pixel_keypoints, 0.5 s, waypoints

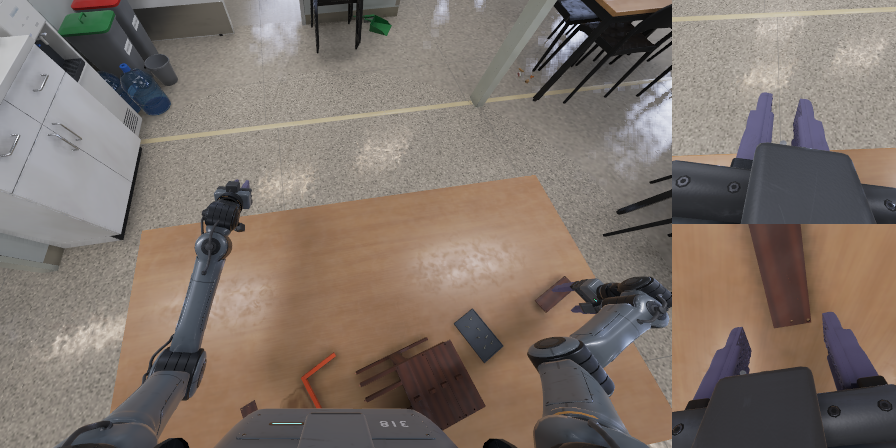R 785 253 759, 2 37 93, 53 78 -32, 67. L -317 -131 755, -11 -54 83, 99 5 16, 22. Base. Head 0 68. Camera 898, 0 -38 -93

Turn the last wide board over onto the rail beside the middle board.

R752607566707595556727627558 L402475557416451549404450550 B500500500
